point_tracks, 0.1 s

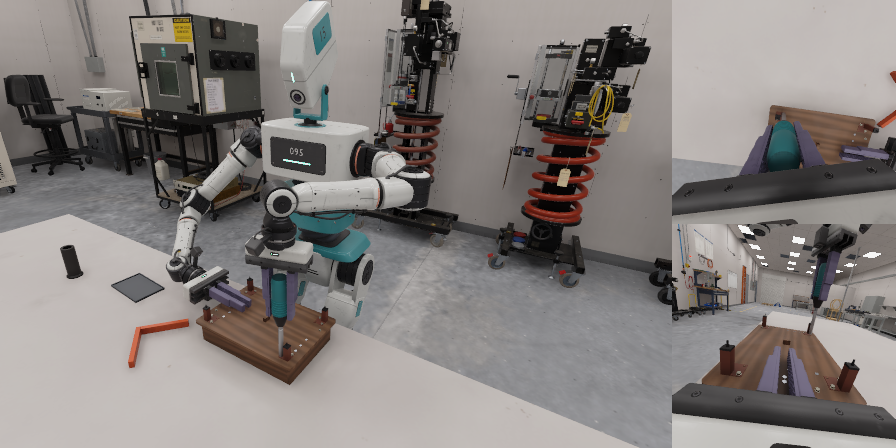R -252 220 995, 86 32 -40, -50 32 -81, 14. L -120 189 790, -5 92 40, -97 -13 20, 37. Base. Camera 687, 4 -92 -40
0: (211.2, 286.1, 1.043)
1: (247.1, 300.3, 1.009)
2: (238.5, 306.5, 0.982)
10: (278.6, 261.6, 0.743)
11: (267.3, 307.6, 0.796)
12: (292.0, 312.3, 0.785)
base: (0.000, 0.000, 0.000)

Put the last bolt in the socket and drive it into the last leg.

0: (211.2, 288.3, 1.048)
1: (246.9, 303.6, 1.016)
2: (238.2, 309.9, 0.988)
10: (278.4, 263.2, 0.744)
11: (275.1, 310.8, 0.793)
12: (283.7, 312.4, 0.789)
